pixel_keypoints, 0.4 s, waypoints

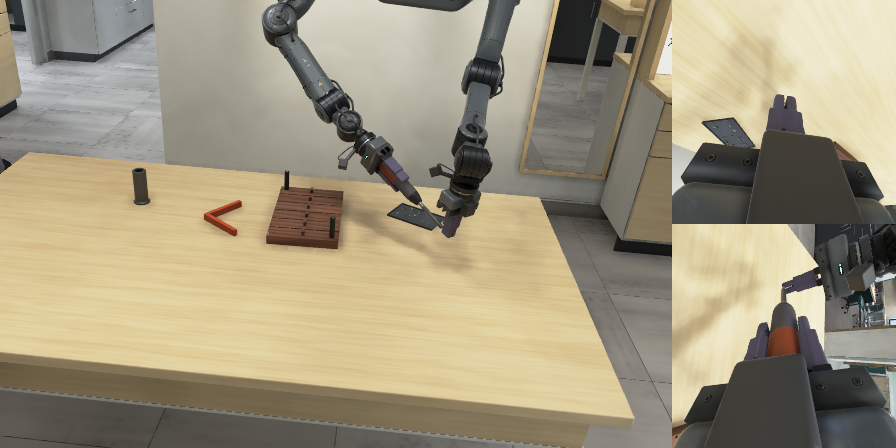R 168 -110 1682, 63 73 -25, 20 -46 -86, 34. L 286 17 1625, -15 78 61, -84 23 -50, 2. Base. Camera 893, 6 -88 -48

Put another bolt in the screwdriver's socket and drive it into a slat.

R534389500563440491565434509 L624451500609509501613507499
